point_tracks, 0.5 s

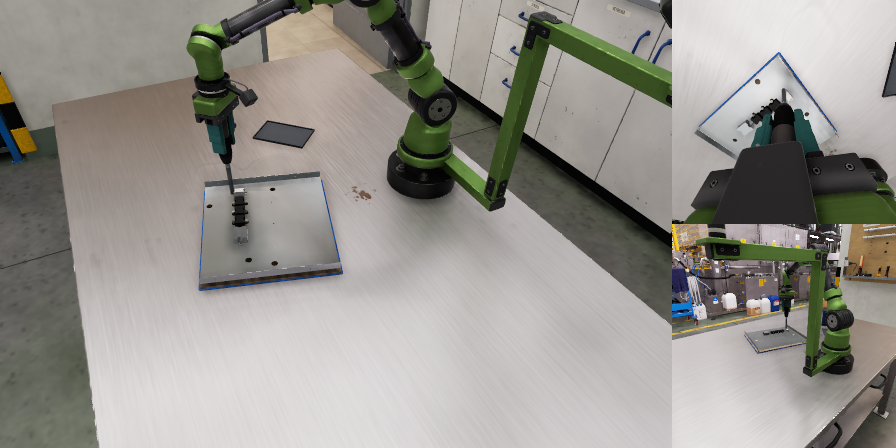R -243 -176 1074, 0 74 68, 33 -64 70, 30. Camera 752, 0 -74 -67
0: (213.7, 91.4, 0.993)
1: (217.2, 148.2, 1.057)
2: (228.3, 136.2, 1.091)

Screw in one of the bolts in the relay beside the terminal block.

0: (212.6, 92.8, 0.956)
1: (219.6, 147.9, 1.029)
2: (224.3, 142.9, 1.044)
